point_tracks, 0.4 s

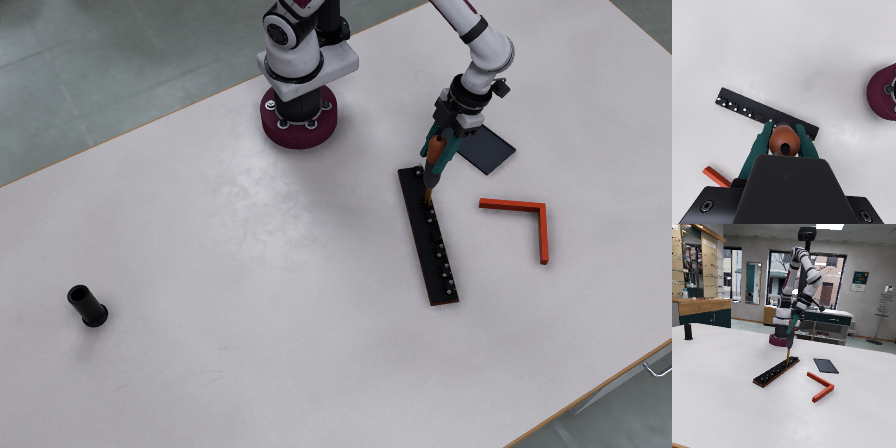R 176 -118 1224, -28 61 74, -45 -76 46, 32. Camera 1184, -1 -51 -86
0: (459.0, 109.5, 1.135)
1: (439.0, 168.5, 1.212)
2: (424.4, 148.0, 1.236)

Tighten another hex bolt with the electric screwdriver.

0: (458.7, 111.0, 1.138)
1: (434.3, 163.3, 1.223)
2: (428.6, 155.3, 1.232)
